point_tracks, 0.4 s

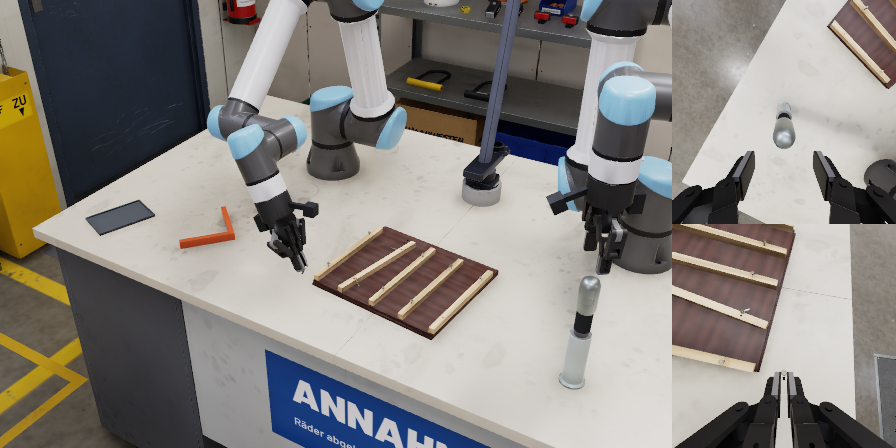R -81 75 1641, 38 89 24, -43 40 -81, 6. L 435 46 1282, 2 84 54, -3 -54 84, 62. Camera 1026, -2 -84 -54
0: (274.9, 207.5, 1.613)
1: (300.1, 255.4, 1.652)
2: (294.3, 260.9, 1.631)
10: (608.8, 188.5, 1.218)
11: (588.8, 237.3, 1.317)
12: (604.5, 265.3, 1.248)

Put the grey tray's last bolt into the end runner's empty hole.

0: (310.1, 222.7, 1.589)
1: (341.5, 269.6, 1.615)
2: (335.2, 275.3, 1.594)
10: (609.0, 188.5, 1.218)
11: (588.9, 237.3, 1.317)
12: (604.7, 265.4, 1.248)
